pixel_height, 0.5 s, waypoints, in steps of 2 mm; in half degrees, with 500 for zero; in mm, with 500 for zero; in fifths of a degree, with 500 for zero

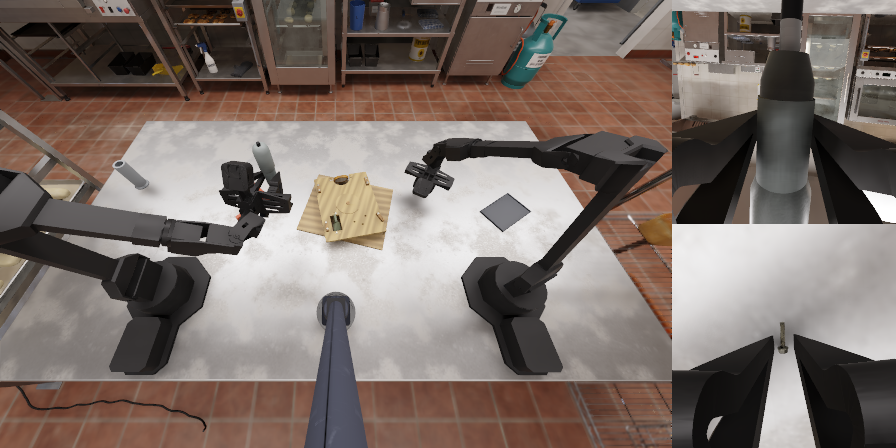R 301 640 499, 0 100 0, 86 0 -51, 13. L -156 409 378, 17 16 97, -99 1 17, 29. Head 0 60. Camera 1412, 0 87 50, 100 0 0

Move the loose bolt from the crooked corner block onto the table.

R421188398500501500501 L271173501500500500490
